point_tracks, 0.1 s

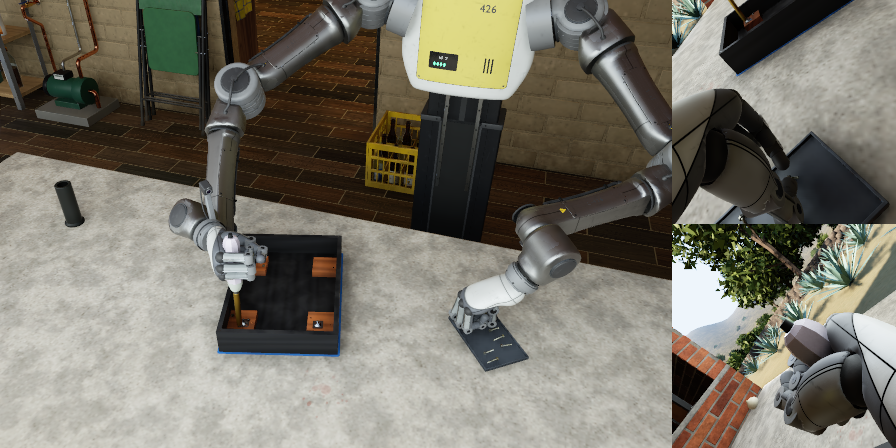R -116 61 1023, 98 11 -18, -22 55 -81, 0, tips 23 66 114, 22 45 69, 5 44 69, -11 40 64. L 277 207 1149, 0 78 63, 100 -5 7, 1, tips 18 -38 123, 19 -64 124, 7 -47 80, -11 -44 71. Base. Camera 863, 0 -81 -59
0: (207.8, 248.7, 1.045)
1: (271.9, 253.6, 1.031)
2: (268.5, 260.2, 1.015)
3: (0.023, 0.066, 0.114)
4: (0.022, 0.045, 0.069)
5: (0.005, 0.044, 0.069)
6: (-0.011, 0.040, 0.064)
10: (481.8, 283.2, 1.074)
11: (477.1, 325.1, 1.150)
12: (466.7, 325.7, 1.149)
13: (0.018, -0.038, 0.123)
14: (0.019, -0.064, 0.124)
15: (0.007, -0.047, 0.080)
16: (-0.011, -0.044, 0.071)
base: (0.000, 0.000, 0.000)

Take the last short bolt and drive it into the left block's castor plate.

0: (208.3, 250.9, 1.049)
1: (272.1, 255.0, 1.034)
2: (268.7, 261.6, 1.017)
3: (0.024, 0.069, 0.112)
4: (0.022, 0.051, 0.062)
5: (0.005, 0.047, 0.066)
6: (-0.011, 0.047, 0.057)
10: (481.0, 286.7, 1.082)
11: (476.4, 328.0, 1.158)
12: (466.1, 328.7, 1.157)
